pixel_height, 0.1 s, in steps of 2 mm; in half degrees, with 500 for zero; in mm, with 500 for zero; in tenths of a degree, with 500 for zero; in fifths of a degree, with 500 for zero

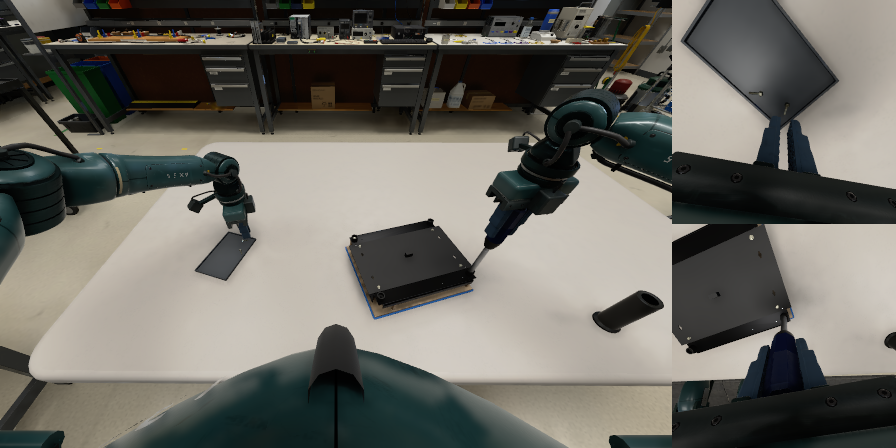R 319 331 318, -1 100 0, 99 1 17, 29. L -257 496 464, 0 100 0, -27 0 96, 10. Base. Head 0 45. Camera 1296, 0 71 71, 100 0 0

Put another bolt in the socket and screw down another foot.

R500229480499500499472 L245231400500500500500 B500500500 E501500
